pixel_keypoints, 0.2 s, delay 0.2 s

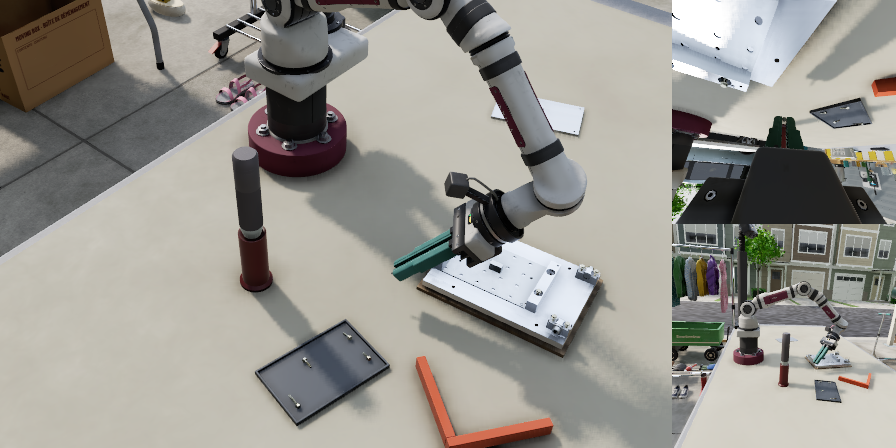R 93 61 1043, -72 43 55, -15 68 -72, 6. Camera 821, 1 -72 -69

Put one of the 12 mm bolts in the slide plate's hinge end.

R658451476616534490616549493
